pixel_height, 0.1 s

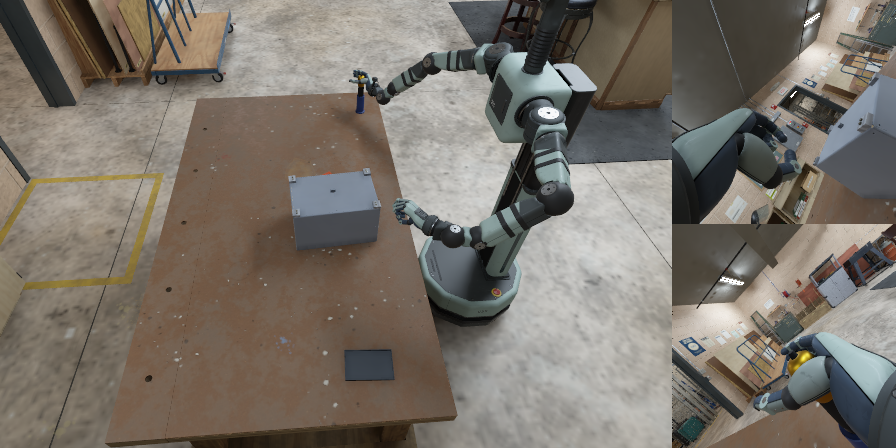R 87 1061 1923, -96 -7 28, 28 -4 96, 66, tips 13 0 104, 18 78 105, 4 79 105, -10 79 102. L 186 969 909, -71 60 36, 39 77 -50, 6, tips 14 -26 91, 15 -53 92, 5 -37 62, -9 -34 55. Base. Camera 1251, 0 75 67, 100 0 0

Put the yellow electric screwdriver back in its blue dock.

R356076190500500500501t500500500i500500500m500500500r500500500 L393213282500500500499t500500500i500500500m500500500r500500500 B500500500
